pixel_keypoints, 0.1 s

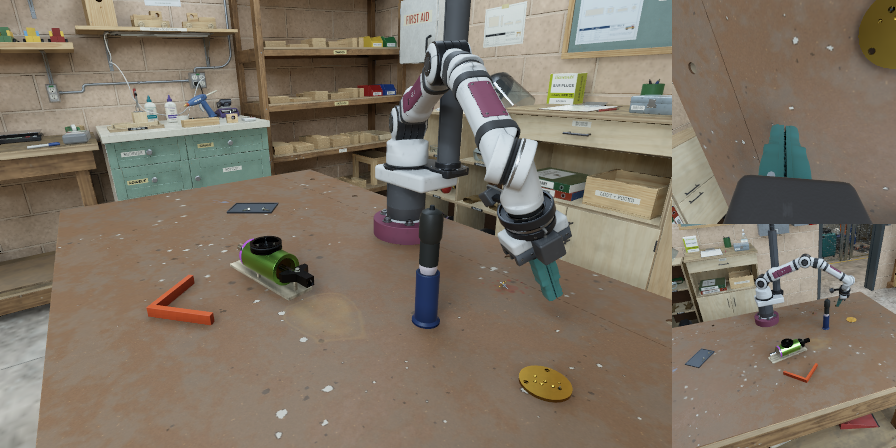R 327 100 613, 47 73 50, -86 51 7, 0. Camera 408, -3 -94 -35

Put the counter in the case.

R676484461705577447696585446
